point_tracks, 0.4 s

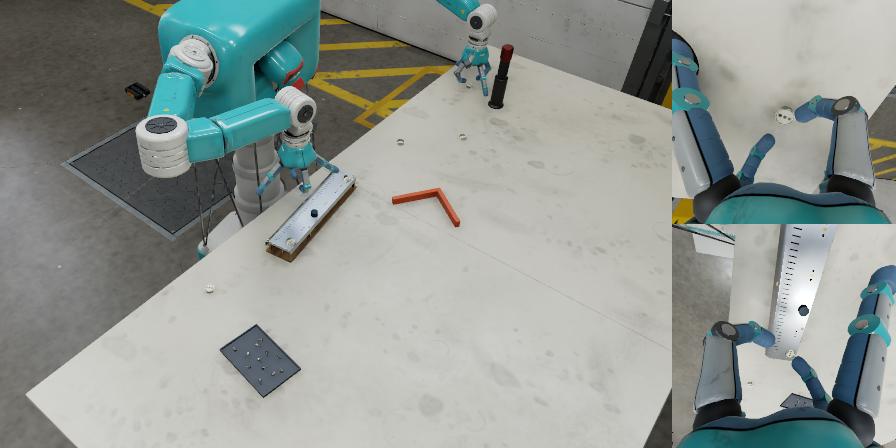R -87 -93 1455, 0 71 70, 42 64 -65, 30, tips 0 -22 111, 95 0 110, 0 22 111, -96 0 108. L 432 -457 2000, -1 71 70, -95 21 -23, 34, tips 0 24 111, 97 0 107, 0 -24 111, -94 0 110. Base. Camera 1091, 0 -71 -70
0: (295.6, 141.8, 1.371)
1: (293.7, 176.9, 1.471)
2: (301.8, 189.6, 1.439)
3: (0.000, -0.022, 0.111)
4: (0.095, 0.000, 0.110)
5: (0.000, 0.022, 0.111)
6: (-0.096, 0.000, 0.108)
10: (476.0, 46.1, 1.916)
11: (462.2, 81.6, 1.994)
12: (477.4, 78.9, 2.006)
13: (0.000, 0.024, 0.111)
14: (0.097, 0.000, 0.107)
15: (0.000, -0.024, 0.111)
16: (-0.094, 0.000, 0.110)
base: (0.000, 0.000, 0.000)

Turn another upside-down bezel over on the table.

0: (295.6, 141.9, 1.371)
1: (293.7, 177.0, 1.471)
2: (301.7, 189.6, 1.439)
3: (0.000, -0.021, 0.111)
4: (0.096, 0.000, 0.109)
10: (477.1, 40.5, 1.902)
11: (463.2, 76.4, 1.980)
12: (478.4, 73.7, 1.993)
13: (0.000, 0.023, 0.111)
14: (0.096, 0.000, 0.108)
15: (0.000, -0.023, 0.111)
16: (-0.096, 0.000, 0.108)
